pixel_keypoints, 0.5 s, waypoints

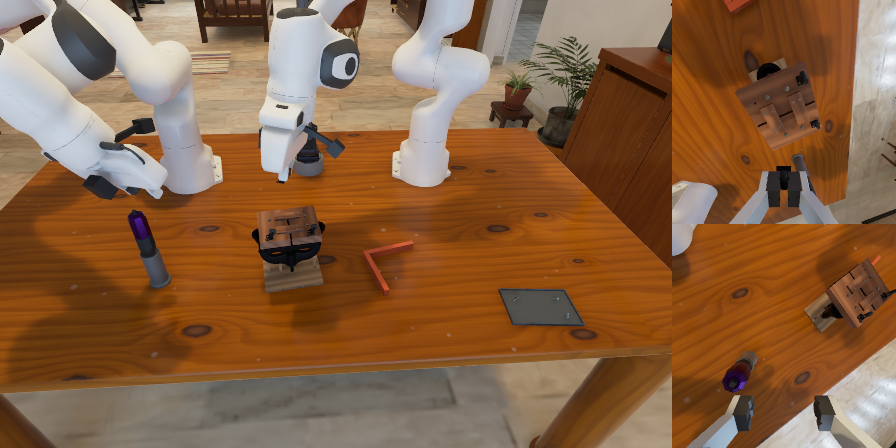R -350 -62 712, 34 52 78, 88 13 -46, 50. L -100 -103 780, -13 86 48, -16 46 -87, 6. Camera 669, 1 -78 -63

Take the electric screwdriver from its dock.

R261366555280446523311450545 L467361543468446560468438550
